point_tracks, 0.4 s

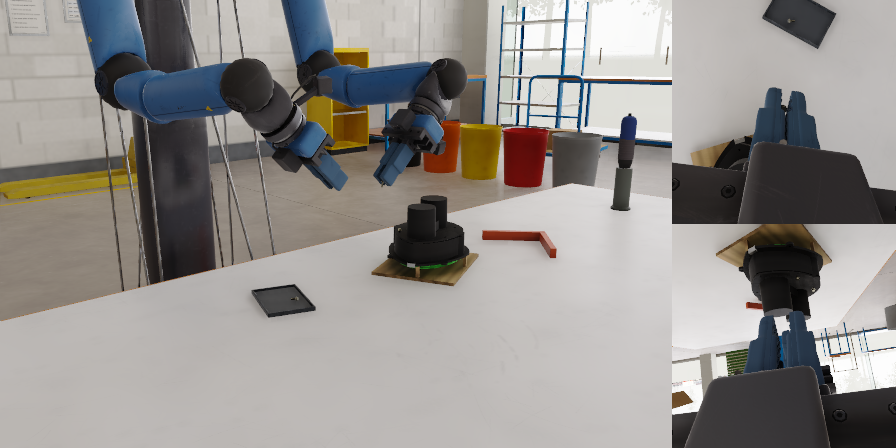R -2 -74 1044, 55 55 63, -64 -19 74, 11. L 86 -84 1118, -53 81 -25, -64 -18 75, 6. Base. Camera 389, -1 -97 -25
0: (289.6, 131.1, 0.969)
1: (339.6, 179.3, 1.032)
2: (327.6, 176.7, 1.055)
10: (418.2, 121.7, 1.148)
11: (379.1, 173.9, 1.128)
12: (389.5, 175.8, 1.108)
base: (0.000, 0.000, 0.000)

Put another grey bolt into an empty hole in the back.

0: (293.4, 130.3, 0.973)
1: (342.8, 178.8, 1.037)
2: (330.7, 176.2, 1.059)
10: (421.2, 122.2, 1.153)
11: (383.1, 173.9, 1.129)
12: (391.1, 175.3, 1.114)
base: (0.000, 0.077, 0.000)
